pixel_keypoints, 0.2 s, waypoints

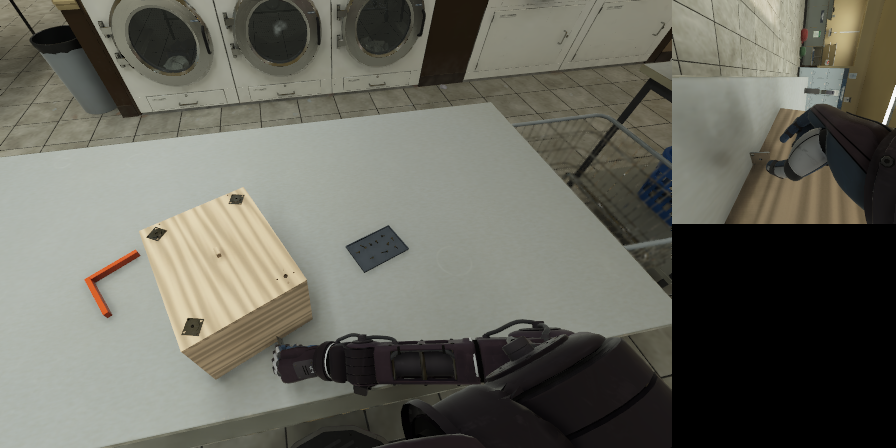R -102 270 660, -40 -5 91, -86 37 -36, 18, tips 13 18 105, 13 60 105, 5 37 62, -8 34 55, -18 33 50. Base. Head -26 51. Camera 736, 0 -62 -78

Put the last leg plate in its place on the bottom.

R468735504457686502443697505t501500500i500501499m500500500r500500500l500500500 B500500500 E501500
